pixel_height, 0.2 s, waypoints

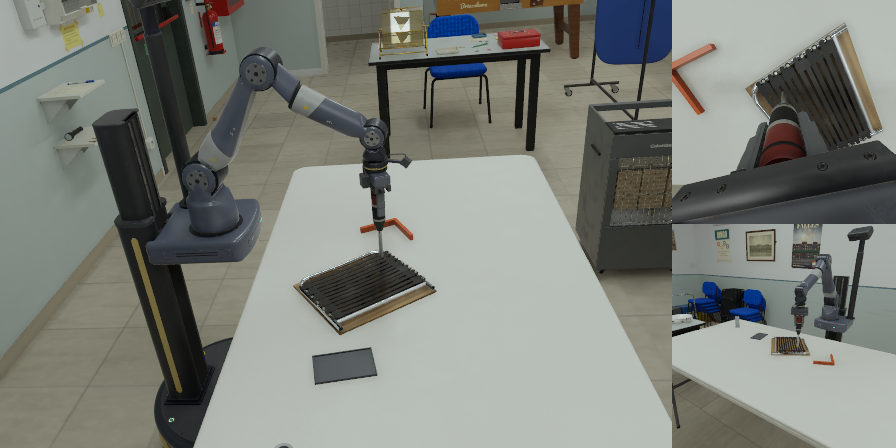R 43 781 1499, -1 100 -1, 26 0 -97, 37. Base. Camera 986, -5 48 88, 100 10 0

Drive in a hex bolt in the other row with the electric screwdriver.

R377207206500500500463 B510543500
